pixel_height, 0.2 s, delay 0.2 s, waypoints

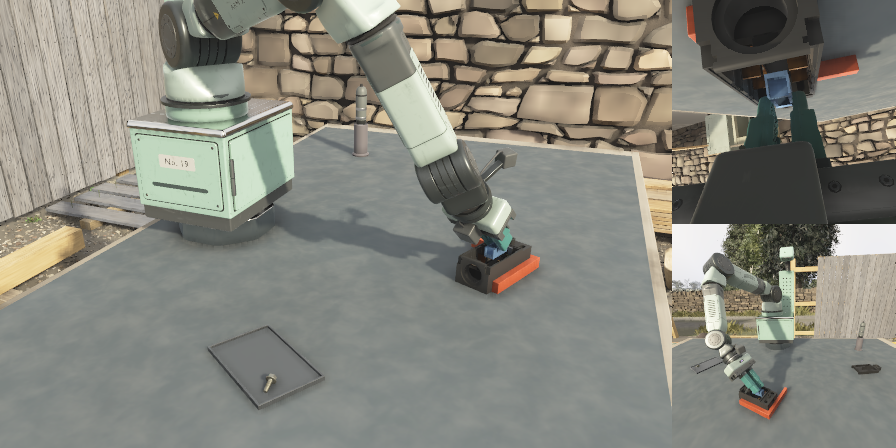R 267 409 878, 51 70 51, -69 -2 72, 16. Camera 476, 0 40 92, 100 1 0

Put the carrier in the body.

R496243057500500500484
